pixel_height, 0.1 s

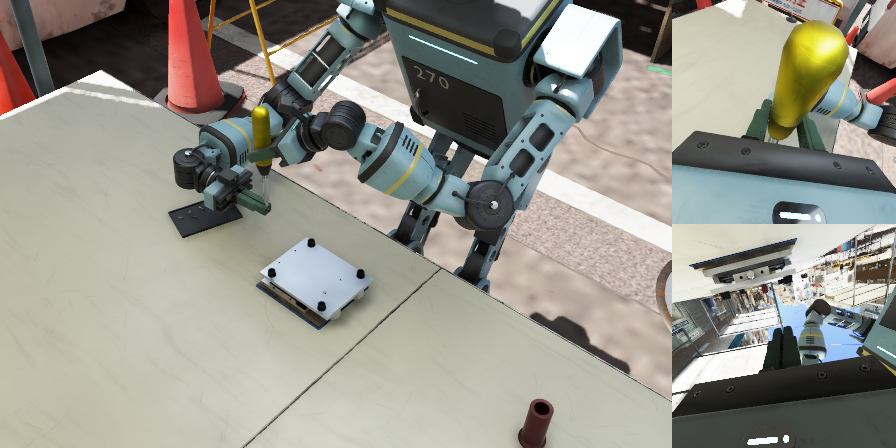R -150 1024 1193, 83 8 -55, 55 0 84, 2. L -151 872 1191, -81 50 31, 36 0 93, 35. Base. Camera 1136, 0 67 74, 100 0 0

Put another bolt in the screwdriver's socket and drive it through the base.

R263207113500500500498 L258150262501500500490
